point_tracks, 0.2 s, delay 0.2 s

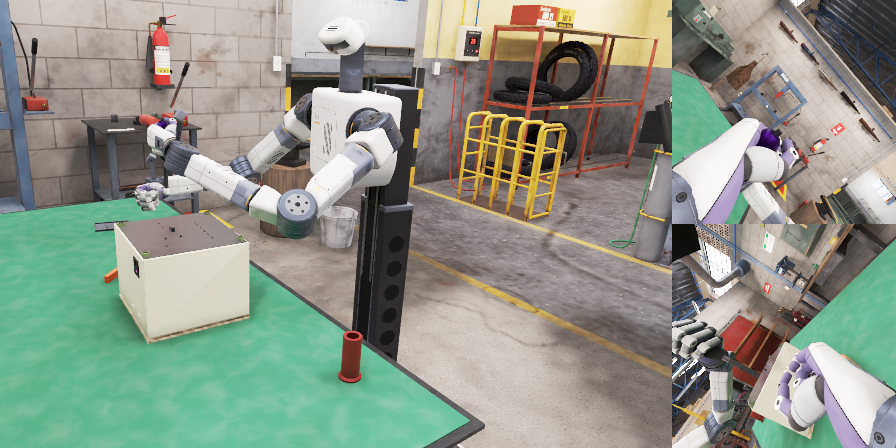R -509 -89 1569, 77 10 -63, -64 24 -73, 0, tips 18 40 106, 19 52 109, 7 43 68, -10 41 61, -21 40 55. L -456 -272 1508, 13 -40 91, 98 19 -6, 0, tips 36 -63 103, 20 -37 69, 6 -36 69, -9 -32 64, -22 -30 62. Base. Camera 655, 5 -94 -32
0: (138.7, 189.9, 1.645)
1: (163.7, 191.8, 1.576)
2: (157.8, 193.2, 1.561)
3: (0.018, 0.040, 0.106)
4: (0.019, 0.052, 0.109)
5: (0.007, 0.043, 0.068)
6: (-0.010, 0.041, 0.061)
7: (-0.021, 0.040, 0.055)
10: (153.8, 136.9, 1.399)
11: (175.9, 126.8, 1.507)
12: (169.1, 125.5, 1.508)
13: (0.036, -0.063, 0.103)
14: (0.020, -0.037, 0.069)
15: (0.006, -0.036, 0.069)
16: (-0.009, -0.032, 0.064)
17: (-0.022, -0.030, 0.062)
base: (0.000, 0.000, 0.000)

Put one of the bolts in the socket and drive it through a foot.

0: (136.0, 184.9, 1.699)
1: (153.9, 197.5, 1.623)
2: (147.4, 198.1, 1.610)
3: (0.018, 0.043, 0.104)
4: (0.020, 0.050, 0.107)
5: (0.006, 0.043, 0.069)
10: (155.6, 138.2, 1.378)
11: (175.5, 127.9, 1.488)
12: (168.4, 126.7, 1.488)
13: (0.034, -0.065, 0.102)
14: (0.021, -0.045, 0.059)
15: (0.005, -0.045, 0.057)
16: (-0.011, -0.043, 0.051)
17: (-0.022, -0.041, 0.046)
